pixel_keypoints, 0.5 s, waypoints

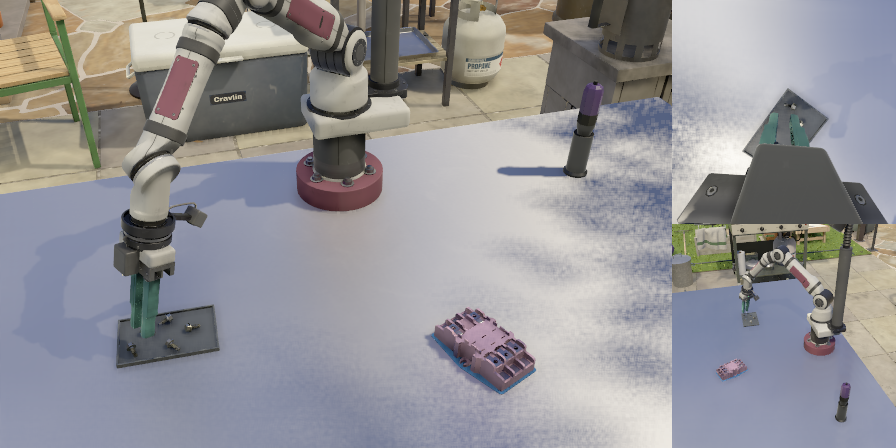R -277 143 968, -17 89 43, -70 -42 58, 17. Camera 744, -1 -80 -59

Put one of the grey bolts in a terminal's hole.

R309546505312663505298644504
